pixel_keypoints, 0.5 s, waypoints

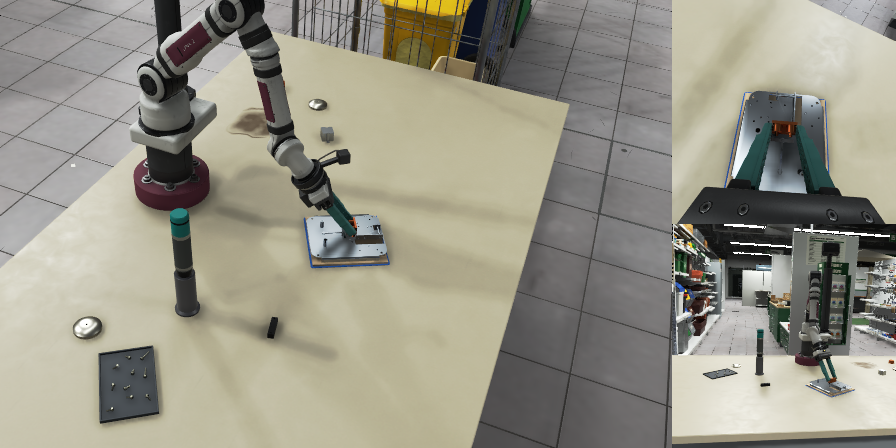R 27 -1 1581, 52 61 60, 13 64 -76, 35. Camera 1820, 7 -76 -64

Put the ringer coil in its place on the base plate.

R481452505510500497511509513
